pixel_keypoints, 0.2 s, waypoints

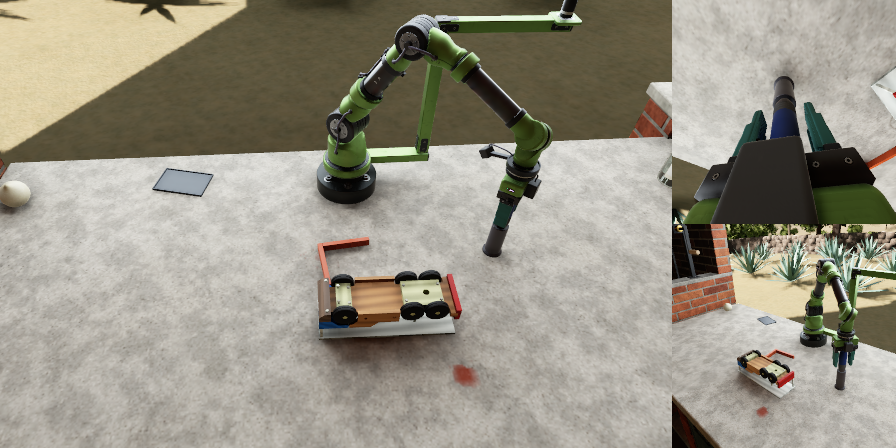R 399 -26 1136, -1 70 72, -57 59 -58, 56. Camera 1685, 1 -70 -71

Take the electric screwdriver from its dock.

R682424500670476490664489510
